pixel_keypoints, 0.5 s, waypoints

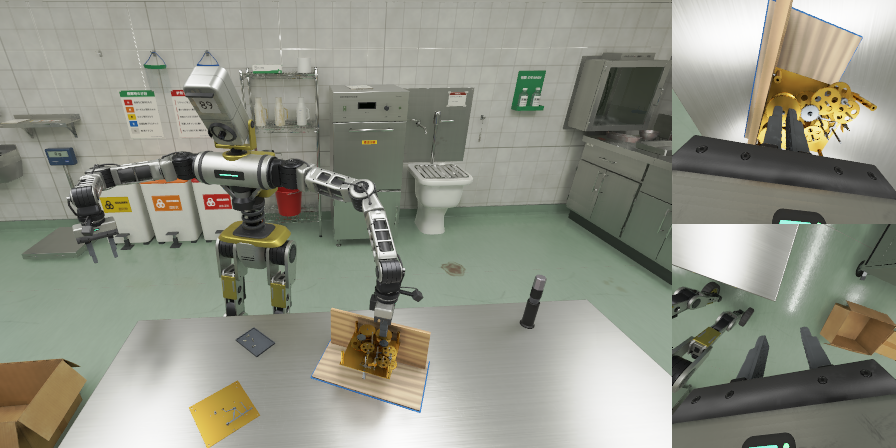R -752 105 1157, 0 90 45, -81 27 -53, 45. L 141 314 1046, -1 90 44, -29 42 -86, 7. Base. Camera 1650, 0 -90 -44

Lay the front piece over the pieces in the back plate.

R259497500281542500258551500 L549600491546658483548642500 B500500500
